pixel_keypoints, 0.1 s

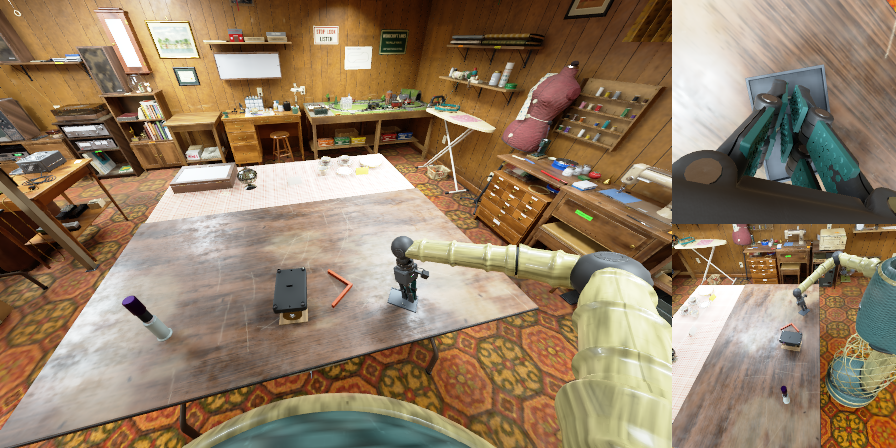R 298 292 913, 22 89 40, -76 42 -51, 6. Camera 1592, 0 -77 -63

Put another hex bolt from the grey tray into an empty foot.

R569569498572602494571606501
